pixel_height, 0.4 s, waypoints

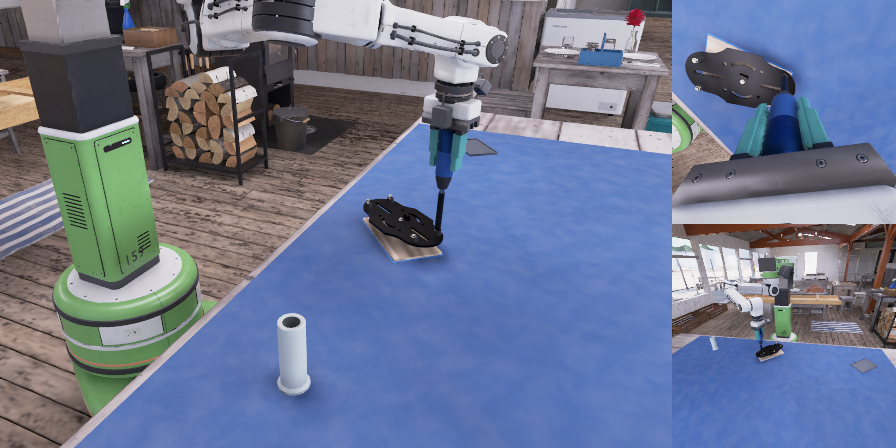R 214 356 961, 0 100 1, 77 1 -63, 34. Base. Camera 557, 0 46 89, 100 0 0

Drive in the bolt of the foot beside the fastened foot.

R445162197500500500466
